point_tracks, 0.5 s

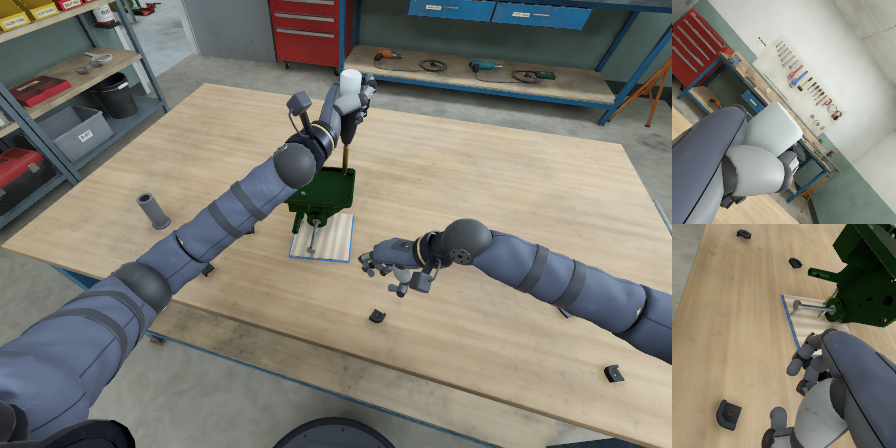R 94 126 628, -10 74 67, -76 -49 42, 22, tips 17 21 107, 16 73 108, 7 44 74, -10 41 66, -21 39 60. L 83 -243 551, 95 -28 14, 31 83 -47, 0, tips 37 -65 102, 20 -34 73, 6 -33 72, -9 -28 69, -21 -28 67. Base. Head 7 50. Camera 637, 0 -64 -77
0: (392.7, 243.6, 0.547)
1: (387.8, 288.4, 0.619)
2: (371.5, 276.9, 0.636)
3: (0.017, 0.021, 0.107)
4: (0.016, 0.073, 0.108)
5: (0.007, 0.044, 0.074)
6: (-0.010, 0.041, 0.066)
7: (-0.021, 0.039, 0.060)
10: (317.6, 106.3, 0.533)
11: (381.5, 95.5, 0.546)
12: (377.4, 88.8, 0.555)
13: (0.037, -0.065, 0.102)
14: (0.020, -0.034, 0.073)
15: (0.006, -0.033, 0.072)
16: (-0.009, -0.028, 0.069)
17: (-0.021, -0.028, 0.067)
base: (0.000, 0.000, 0.000)
head: (0.123, 0.873)

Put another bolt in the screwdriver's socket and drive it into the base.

0: (384.3, 278.5, 0.550)
1: (389.3, 313.4, 0.630)
2: (372.0, 303.3, 0.647)
5: (0.007, 0.043, 0.073)
10: (317.8, 109.2, 0.538)
11: (381.2, 97.6, 0.550)
12: (377.1, 91.0, 0.559)
13: (0.034, -0.073, 0.097)
14: (0.022, -0.044, 0.051)
15: (0.005, -0.045, 0.055)
16: (-0.011, -0.044, 0.055)
17: (-0.022, -0.039, 0.047)
